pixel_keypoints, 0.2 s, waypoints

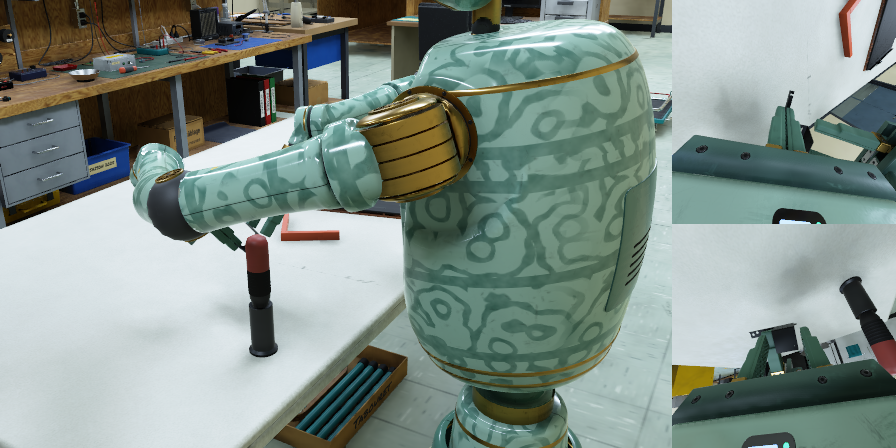R -139 2 1308, -49 87 0, 55 30 -78, 45. L -192 34 1322, 52 59 62, 65 -74 17, 1. Base. Camera 648, -2 -92 -38

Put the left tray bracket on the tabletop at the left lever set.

R452425501412502500429518500 L355466500399520499394529500 B500500500
